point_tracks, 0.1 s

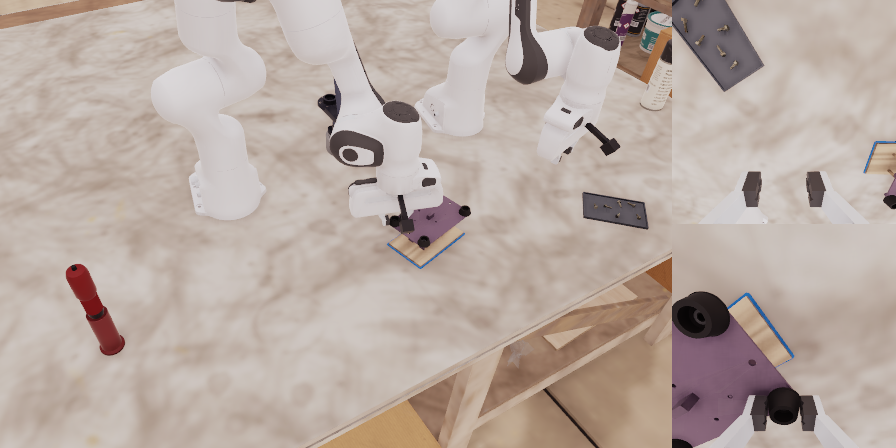R 131 -11 1243, 3 71 70, -99 14 -9, 27. L 518 -163 1274, 1 71 70, -72 49 -49, 38. Camera 1705, 0 -72 -70
0: (396.1, 176.6, 1.159)
1: (403.9, 216.5, 1.245)
2: (383.5, 219.3, 1.241)
10: (576.7, 106.9, 1.190)
11: (554.7, 157.4, 1.260)
12: (567.9, 146.7, 1.288)

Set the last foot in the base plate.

0: (396.1, 176.7, 1.159)
1: (407.2, 216.1, 1.246)
2: (380.3, 219.8, 1.241)
10: (576.7, 107.0, 1.190)
11: (554.7, 157.5, 1.260)
12: (567.9, 146.7, 1.288)
